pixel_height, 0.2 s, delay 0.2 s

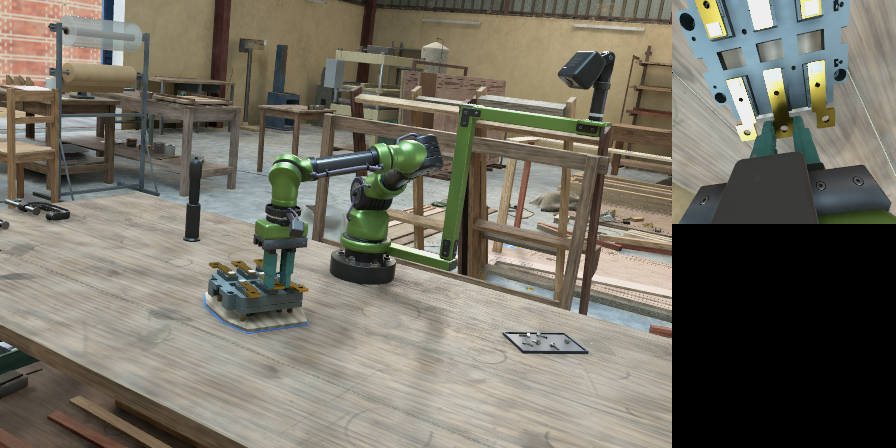R -73 436 1286, 0 100 0, 85 0 53, 25. Camera 532, 2 23 97, 99 -10 0

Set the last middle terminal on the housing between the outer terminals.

R276285085499499500475
